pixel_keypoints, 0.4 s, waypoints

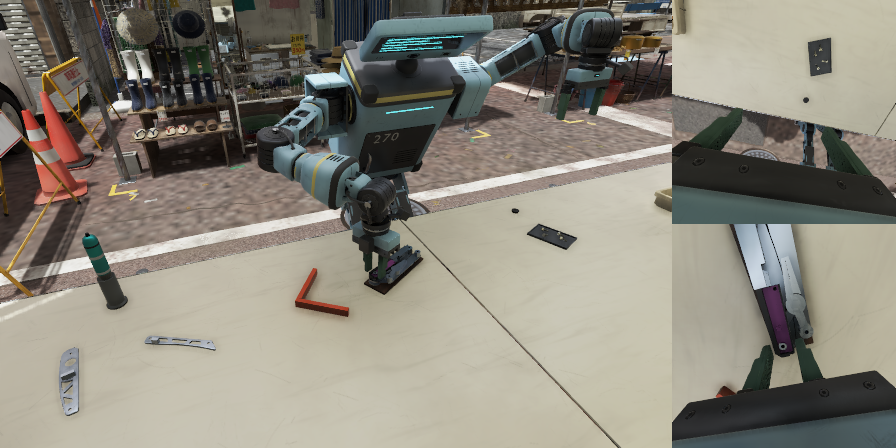R 99 115 965, 4 85 52, 72 34 -61, 32. L 698 -321 1103, 3 85 52, -95 19 -26, 110. Base. Camera 1413, -3 -85 -52

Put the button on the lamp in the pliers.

R529470497522527495535537500 L752267500 B500500500
